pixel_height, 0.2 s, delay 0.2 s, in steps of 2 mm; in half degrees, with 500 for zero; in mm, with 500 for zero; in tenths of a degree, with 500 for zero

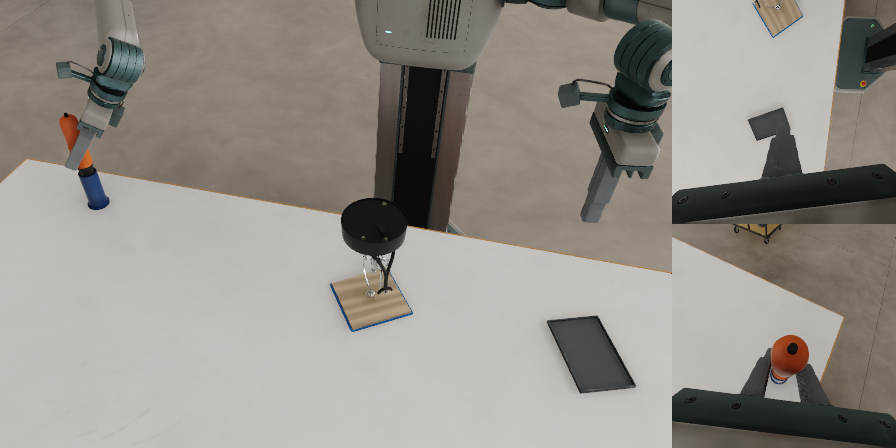R -556 736 998, -57 82 -6, -10 0 99, 36. L 386 598 661, 0 100 0, 8 0 100, 0. Base. Camera 1626, 0 68 73, 100 1 0

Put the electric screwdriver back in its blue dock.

R074156445500501500514 L590212514
